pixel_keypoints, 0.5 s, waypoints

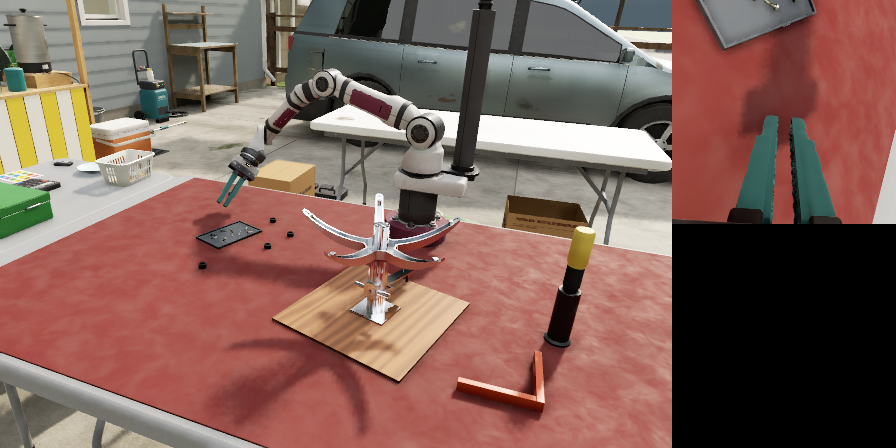R -330 -67 1412, -46 85 -26, -75 -53 -39, 10. Camera 557, 3 -92 -40

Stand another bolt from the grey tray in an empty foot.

R398417448389478465383474452
